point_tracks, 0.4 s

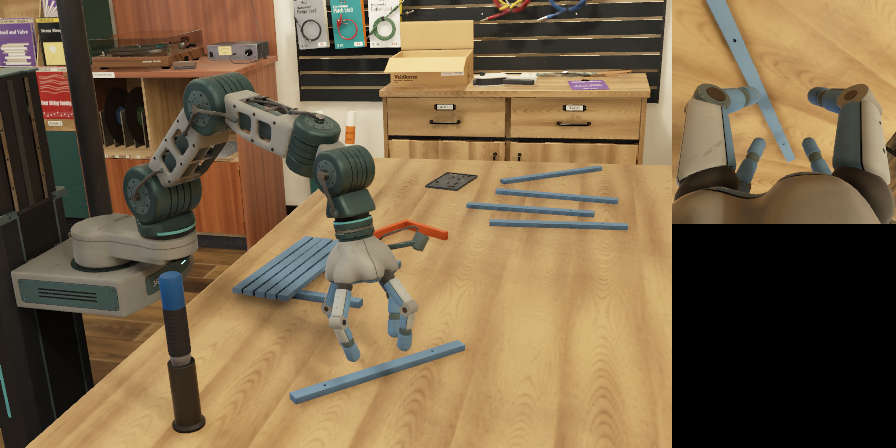R 57 175 1230, 17 98 13, -61 21 -77, 89, tips 0 -55 158, 54 0 158, 0 53 158, -53 0 157. Base. Camera 1400, -5 -94 -32
0: (359.1, 261.3, 1.215)
1: (392.2, 326.6, 1.272)
2: (351.3, 349.1, 1.188)
3: (0.000, -0.055, 0.158)
4: (0.054, 0.000, 0.158)
5: (0.000, 0.053, 0.158)
6: (-0.053, 0.000, 0.157)
base: (0.000, 0.000, 0.000)

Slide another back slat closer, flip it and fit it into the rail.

0: (366.9, 262.6, 1.215)
1: (375.7, 329.8, 1.268)
2: (368.0, 341.3, 1.229)
3: (0.000, -0.022, 0.148)
4: (0.009, 0.000, 0.142)
5: (0.000, 0.008, 0.142)
6: (-0.009, 0.000, 0.142)
